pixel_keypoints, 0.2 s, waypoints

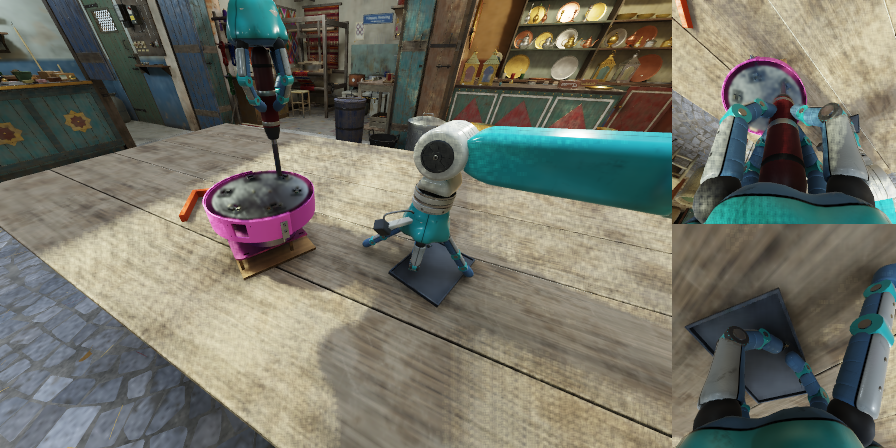R 151 71 431, 0 80 60, 39 -55 74, 9, tips 0 -11 111, 96 0 109, 0 11 111, -92 0 112. L -113 -205 378, 0 80 60, 41 -55 73, 23, tips 0 19 122, 19 0 122, 0 -18 122, -16 0 122. Base. Head 7 37. Camera 321, 0 -80 -60

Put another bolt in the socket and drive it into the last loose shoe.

R591478508575561512577549502t500500500i500500500m500500500r496500496 L417180513437322495427326524t501476485i465502475m505532477r532502477 B500500500 E499500
